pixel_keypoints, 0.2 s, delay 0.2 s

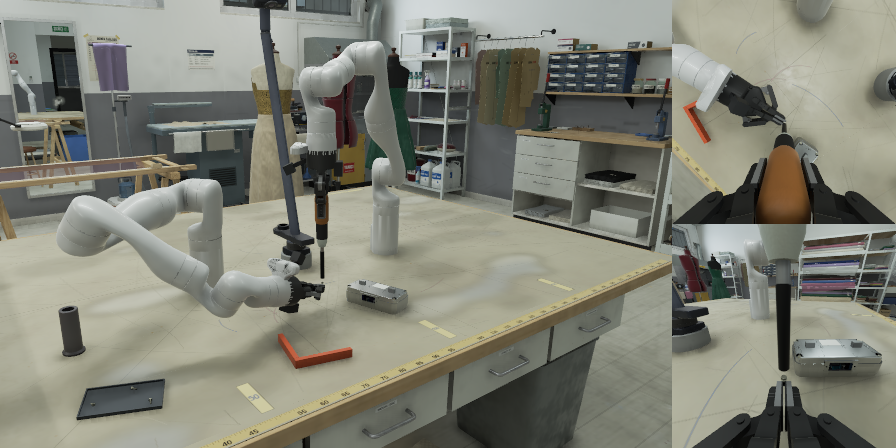R -51 169 1403, 58 6 81, 80 16 -58, 2. L -36 -42 1364, 0 97 26, 4 -26 96, 36. Camera 599, 0 -96 -27

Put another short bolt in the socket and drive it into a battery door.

R450598500478594498482595502 L486405500488472494482477507
